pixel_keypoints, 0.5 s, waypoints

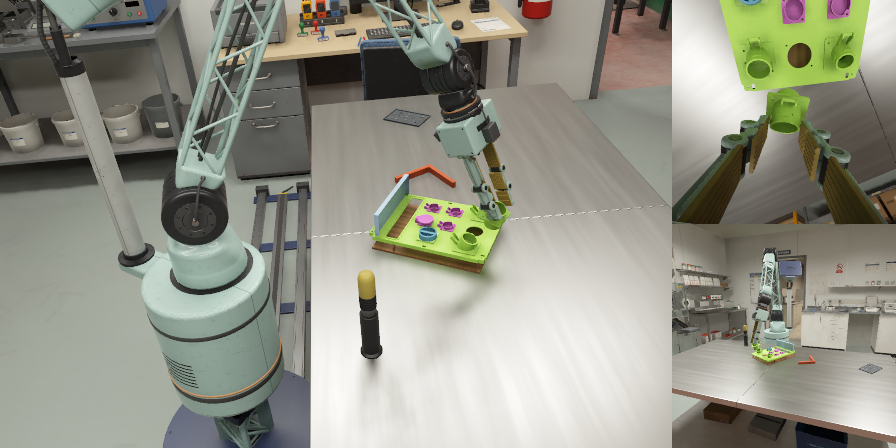R 382 -49 1384, 43 81 41, 62 -59 52, 45. Base. Camera 1708, -9 -82 -57

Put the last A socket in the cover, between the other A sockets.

R617394551639463536647445537
